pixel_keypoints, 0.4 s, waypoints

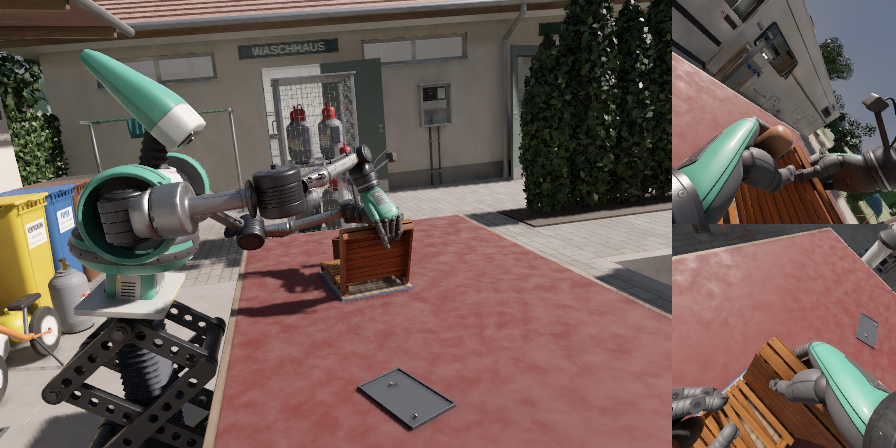R 136 31 1224, 6 80 60, 57 46 -68, 0, tips 26 44 125, 20 66 122, 3 49 125, -12 54 120, -28 103 103. L 142 -22 1297, -1 22 -98, -100 9 3, 17, tips 15 -31 124, 21 -63 126, 4 -63 125, -13 -63 121, -27 -65 109. Base. Camera 481, -9 -97 -22

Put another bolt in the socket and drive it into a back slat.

R549459503547513501552518500t497544472i501489498m503485492r500498499l500500500 L545475501545488501555486501t500499500i500500499m500500500r500500500l500501500 B500500500
